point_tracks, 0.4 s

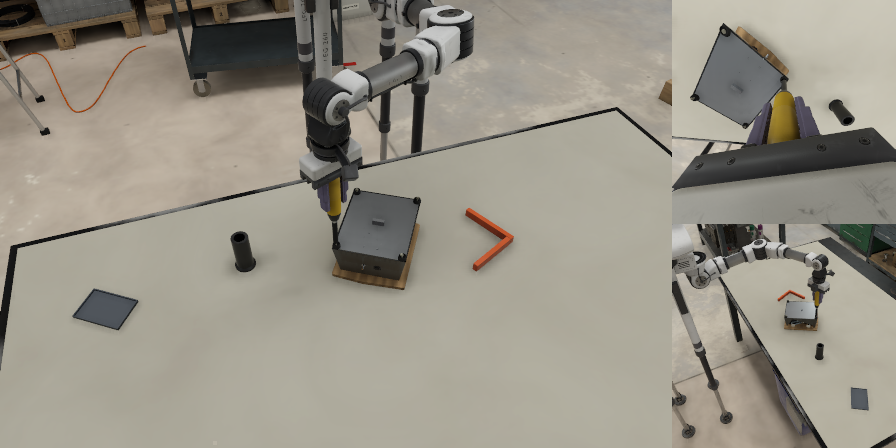R -5 -47 1062, 4 70 72, -80 46 -40, 30. Base. Camera 954, -4 -70 -72
0: (329.5, 150.4, 0.976)
1: (342.8, 193.4, 1.072)
2: (322.3, 204.7, 1.052)
base: (0.000, 0.000, 0.000)

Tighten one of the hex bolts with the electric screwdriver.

0: (329.8, 152.1, 0.978)
1: (341.4, 196.0, 1.072)
2: (325.0, 205.2, 1.056)
